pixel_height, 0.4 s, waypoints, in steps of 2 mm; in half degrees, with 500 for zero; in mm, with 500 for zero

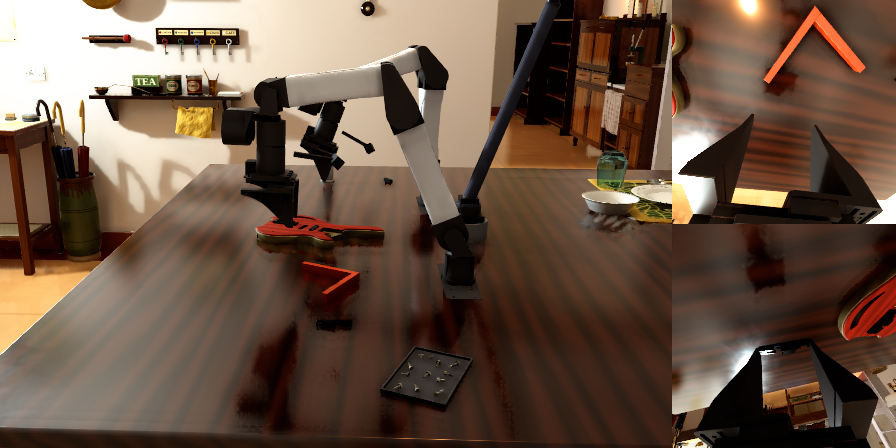R -26 401 1823, -35 93 -7, -3 -9 -100, 63. L -86 374 1306, -3 100 -2, -5 -2 -100, 75. Camera 1262, 0 28 96, 100 -1 0

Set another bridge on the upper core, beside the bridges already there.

R308180432502447505498 L291216444
